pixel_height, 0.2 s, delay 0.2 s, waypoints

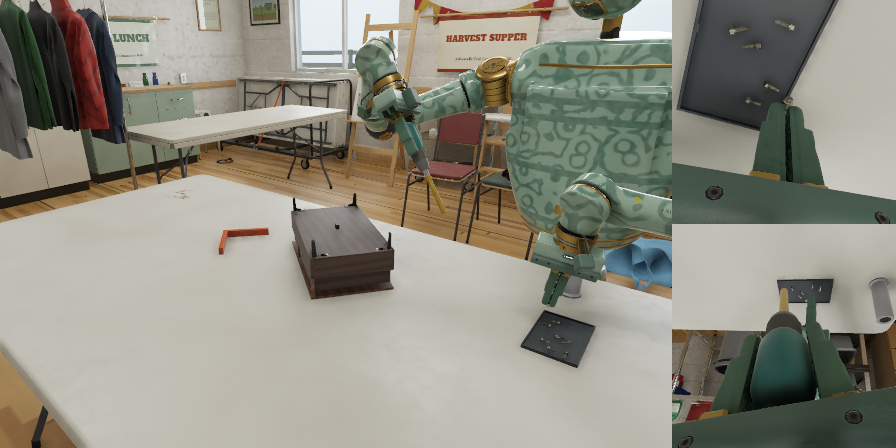R 161 192 909, 37 82 -43, 54 19 82, 34. L 404 449 746, -10 99 12, -88 -15 46, 2. Base. Camera 515, 0 36 93, 100 1 0

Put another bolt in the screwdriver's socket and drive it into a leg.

R415147324500500501466 L526280094504552521499 B500501500
